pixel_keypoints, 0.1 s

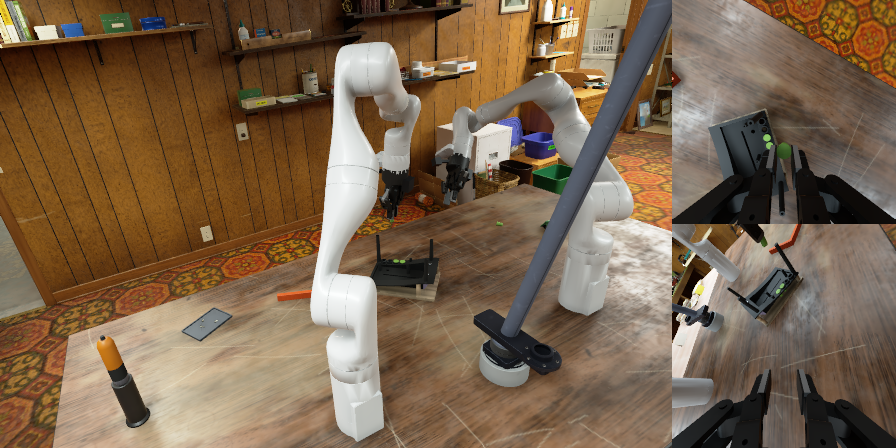R 388 -93 1371, -28 91 -30, -33 20 92, 28. L 169 -41 1213, 2 83 55, 58 -46 67, 15. Camera 708, -9 -89 -44

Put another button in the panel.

R631408496628456512623458507 L562442495554493490551498496
